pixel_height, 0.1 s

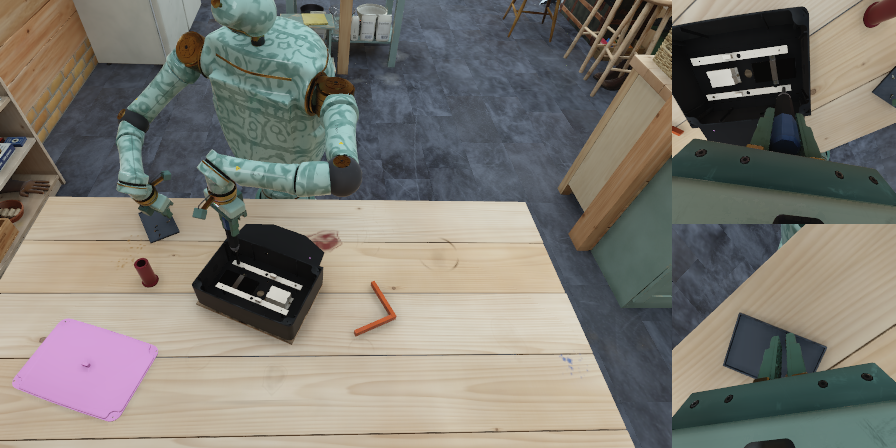R -517 1042 921, 13 95 30, 91 1 -42, 9. L -247 865 720, -1 100 -1, -73 0 68, 27. Base. Camera 1083, 3 76 65, 100 -4 0

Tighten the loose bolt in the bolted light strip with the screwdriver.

R166213041500500500501 L230227215500500500473
